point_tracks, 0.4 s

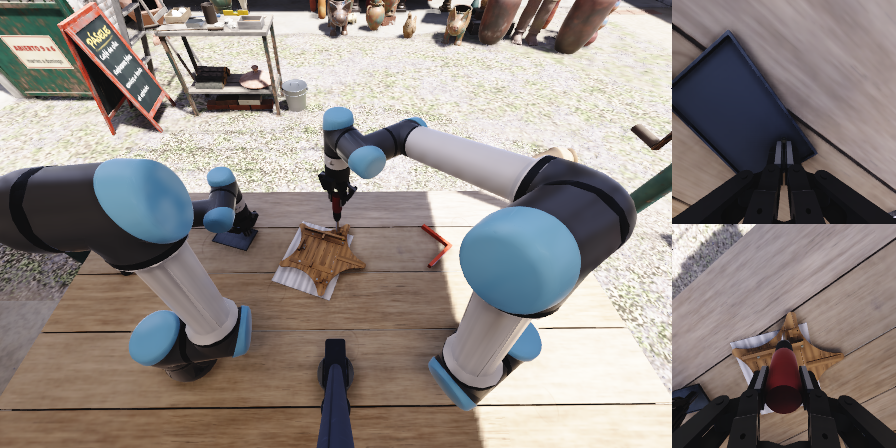R 4 -86 856, 0 60 80, 83 45 -34, 34. L -342 27 999, 0 59 80, 79 -50 36, 2. Camera 855, 0 -59 -81
0: (336.5, 168.8, 0.761)
1: (329.5, 193.4, 0.866)
2: (343.1, 200.3, 0.847)
10: (236.1, 210.2, 0.902)
11: (248.4, 228.6, 1.003)
12: (243.1, 231.5, 0.995)

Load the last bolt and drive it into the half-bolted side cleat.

0: (336.7, 170.1, 0.764)
1: (333.8, 196.6, 0.863)
2: (338.8, 199.1, 0.857)
10: (235.8, 206.1, 0.885)
11: (248.7, 225.5, 0.984)
12: (243.8, 228.8, 0.976)
